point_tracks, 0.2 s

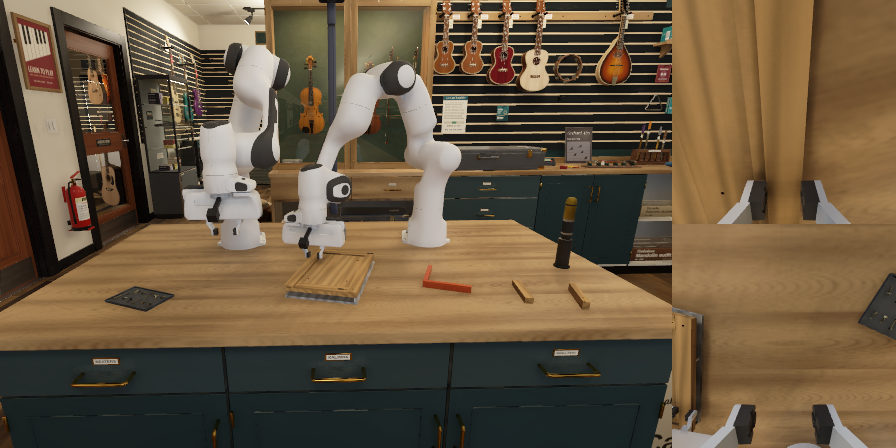R -299 18 1031, 1 96 27, -100 1 -1, 44. L -72 97 1229, 1 97 25, -97 -6 24, 25. Camera 463, -1 -97 -26
0: (220.6, 185.7, 0.999)
1: (236.4, 229.3, 1.031)
2: (212.9, 229.7, 1.030)
10: (311.9, 217.1, 1.198)
11: (306.0, 252.6, 1.234)
12: (319.5, 253.7, 1.224)

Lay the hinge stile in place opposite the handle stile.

10: (312.3, 217.6, 1.200)
11: (310.1, 253.4, 1.233)
12: (316.1, 253.9, 1.228)
